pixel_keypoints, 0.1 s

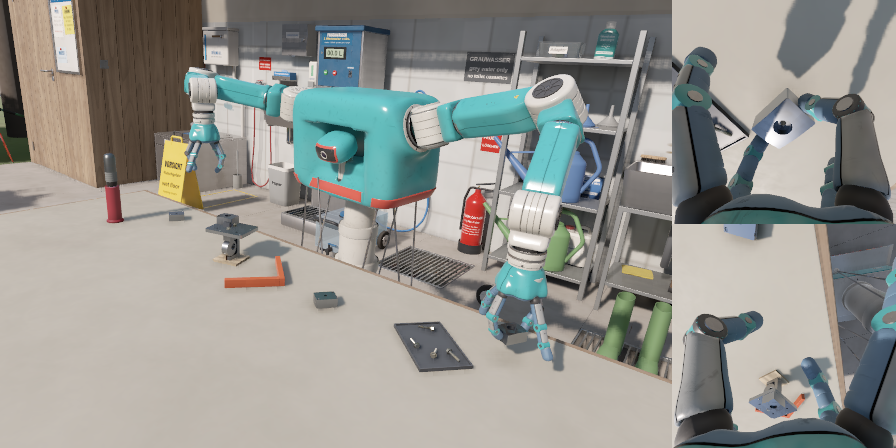R -375 -162 1362, -5 95 31, 98 11 -18, 54, tips 0 -33 123, 96 0 109, 0 34 123, -96 0 108. L 306 185 824, -6 95 31, 92 -7 38, 39, tips 0 26 123, 75 0 121, 0 -27 123, -80 0 120. Base. Camera 470, 6 -95 -31

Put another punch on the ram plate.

R368352500359413500381416501i500500500m500500500r501500501 L656546529656638517633638538t500485494i500500500m500519492r496500497 B500500500
